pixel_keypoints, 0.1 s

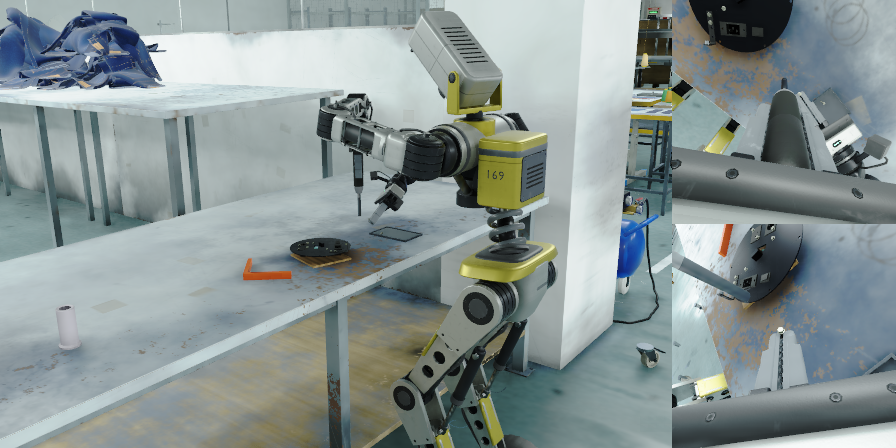R 118 -13 2153, -55 74 -38, -32 23 92, 2. L 71 -156 2073, 4 96 28, 13 -28 95, 30. Base. Camera 649, -3 -96 -27

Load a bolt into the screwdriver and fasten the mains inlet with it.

R554458501534495500532496496 L521364500523420498521424502 B500500500
